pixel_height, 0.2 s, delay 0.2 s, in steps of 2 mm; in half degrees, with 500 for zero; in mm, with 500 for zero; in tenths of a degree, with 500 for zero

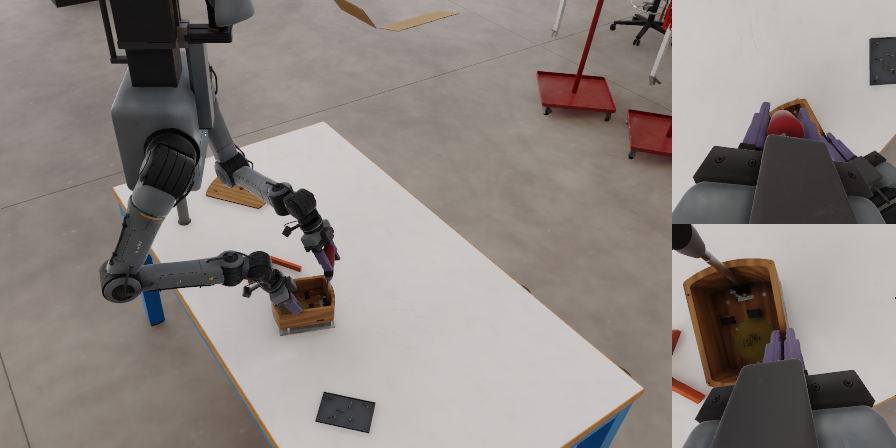R -82 1409 1295, 47 88 9, 20 0 -98, 8. L 19 1300 1381, 43 88 -19, -45 3 -89, 39. Base. Camera 2277, 2 64 77, 100 -3 0

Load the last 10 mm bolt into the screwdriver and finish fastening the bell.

R294308432500500501501 L330262485501500500461
